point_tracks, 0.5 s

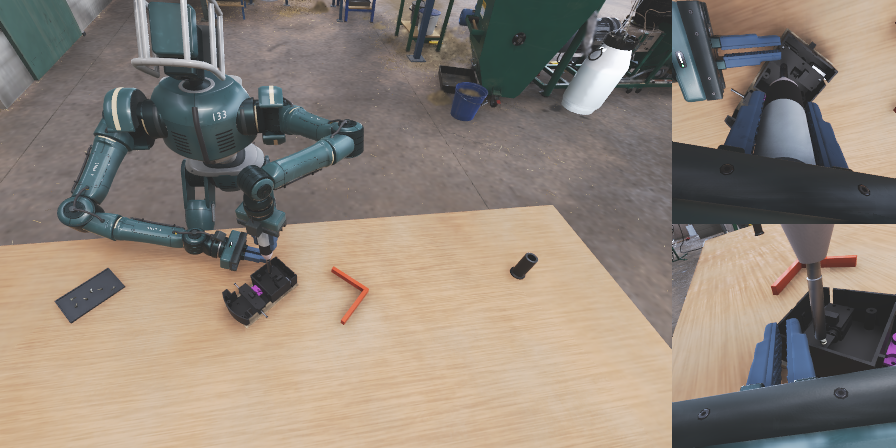R -207 100 952, 96 24 14, -9 75 -66, 7. L -186 48 842, -7 65 76, 93 31 -19, 37. Base. Camera 863, 6 -65 -75
0: (225.0, 247.2, 0.935)
1: (266.7, 252.8, 0.961)
2: (264.5, 260.3, 0.943)
10: (259.2, 210.2, 0.751)
11: (274.0, 244.7, 0.836)
12: (254.9, 237.8, 0.847)
base: (0.000, 0.000, 0.000)

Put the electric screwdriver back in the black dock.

0: (224.9, 248.0, 0.937)
1: (266.4, 253.6, 0.964)
2: (264.2, 261.5, 0.946)
10: (259.1, 210.0, 0.750)
11: (267.9, 242.4, 0.839)
12: (260.8, 239.8, 0.843)
